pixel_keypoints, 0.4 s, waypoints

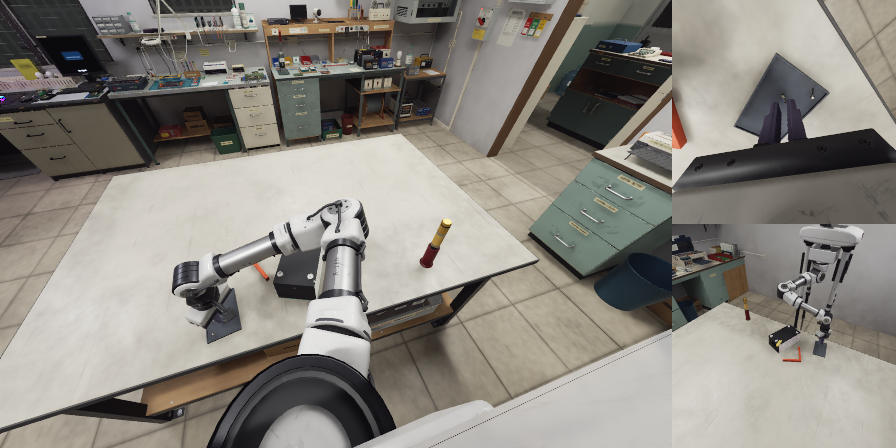R -339 270 670, -9 66 74, -29 70 -66, 10. Base. Head -17 47. Camera 715, 0 -69 -73

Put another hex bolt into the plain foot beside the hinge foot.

R379619532 E501500
